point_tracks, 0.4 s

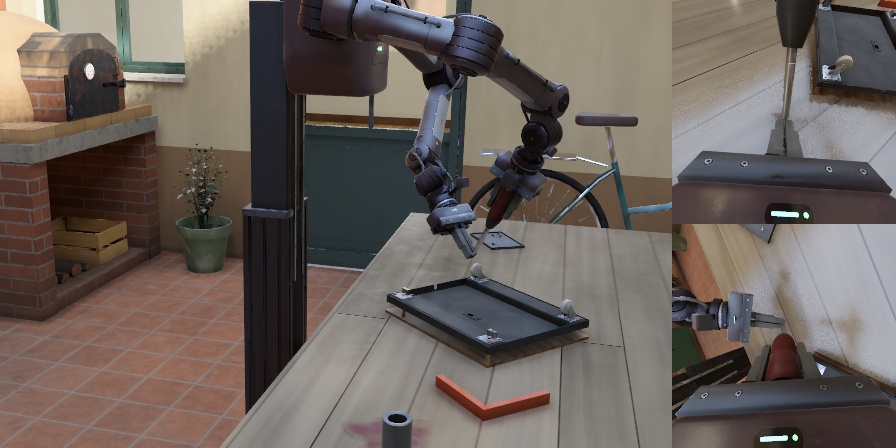R 369 -37 1786, -29 72 63, 70 61 -38, 35. L 318 68 1889, 40 83 -40, -83 14 -54, 2. Base. Camera 1367, 1 -97 -26
0: (522.4, 165.7, 1.711)
1: (489.4, 199.4, 1.796)
2: (508.5, 214.2, 1.775)
10: (445.9, 210.0, 1.937)
11: (465.3, 252.2, 1.883)
12: (472.0, 250.7, 1.895)
base: (0.000, 0.000, 0.000)

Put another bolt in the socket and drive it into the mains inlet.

0: (522.1, 165.9, 1.712)
1: (494.4, 205.8, 1.785)
2: (502.6, 207.5, 1.789)
10: (445.9, 209.6, 1.936)
11: (465.7, 251.6, 1.883)
12: (471.9, 250.3, 1.893)
